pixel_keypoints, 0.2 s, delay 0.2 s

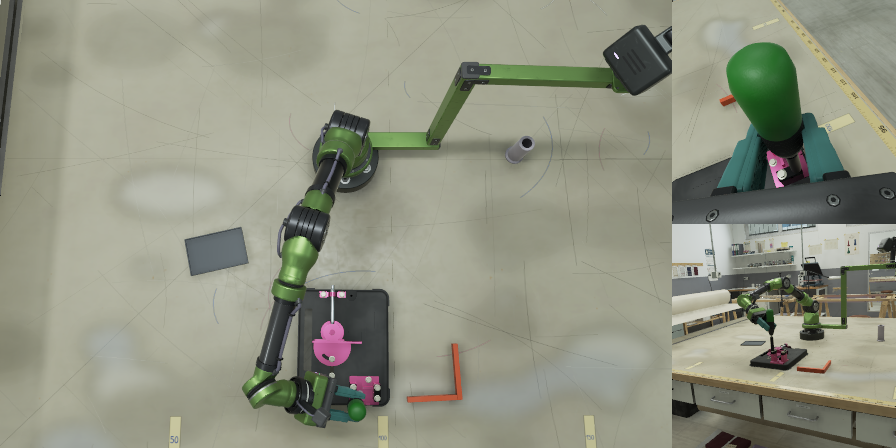R 38 376 1111, 81 31 50, -26 95 -18, 36. Camera 1364, 1 -18 -98

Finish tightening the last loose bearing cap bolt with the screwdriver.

R470755505520753506515782508
